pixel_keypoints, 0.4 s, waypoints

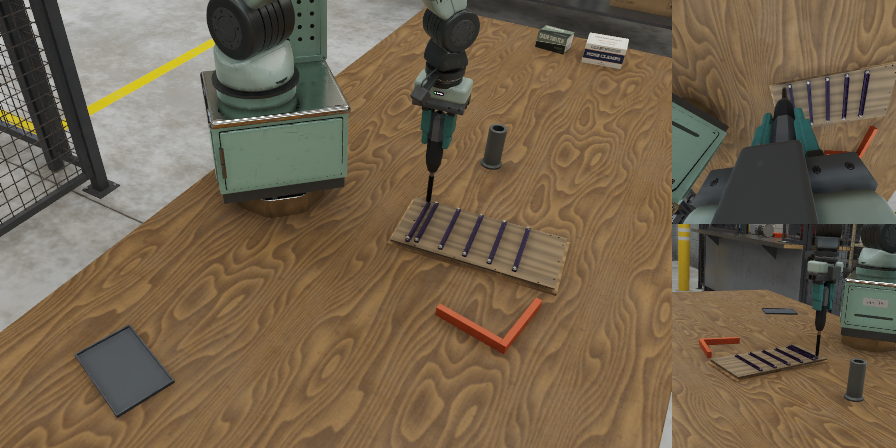R 191 -164 1177, 0 75 67, 91 27 -31, 30. Camera 809, 1 -76 -65

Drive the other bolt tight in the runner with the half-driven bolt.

R606288502594370498604374506
